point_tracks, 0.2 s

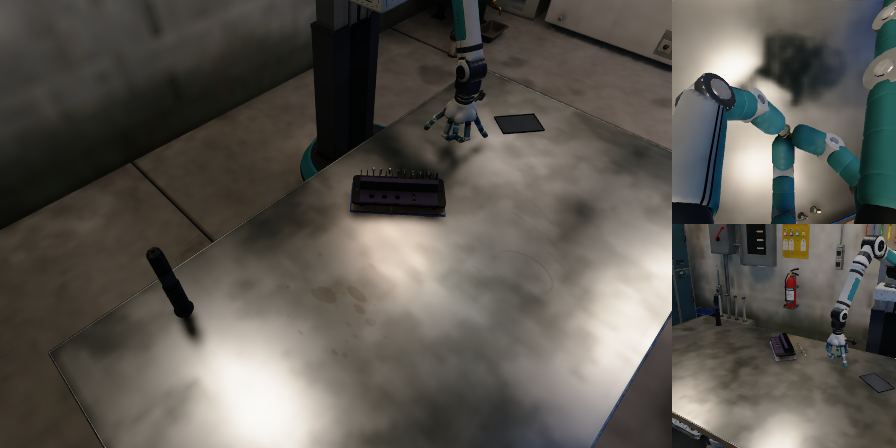R 396 -290 1482, 1 63 77, -24 75 -62, 11, tips 0 -13 130, 98 -32 141, 9 11 131, -9 11 131, -95 -31 142. Base. Camera 973, -1 -65 -76
0: (461.0, 106.3, 1.389)
1: (453.8, 133.5, 1.491)
2: (453.2, 139.3, 1.472)
3: (0.000, -0.013, 0.130)
4: (0.098, -0.032, 0.141)
5: (0.009, 0.011, 0.131)
6: (-0.009, 0.011, 0.131)
7: (-0.095, -0.031, 0.142)
base: (0.000, 0.000, 0.000)

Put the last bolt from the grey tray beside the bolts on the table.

0: (445.9, 109.2, 1.376)
1: (439.6, 136.5, 1.478)
2: (439.0, 142.4, 1.459)
4: (0.102, -0.034, 0.138)
5: (0.008, 0.010, 0.130)
6: (-0.008, 0.012, 0.131)
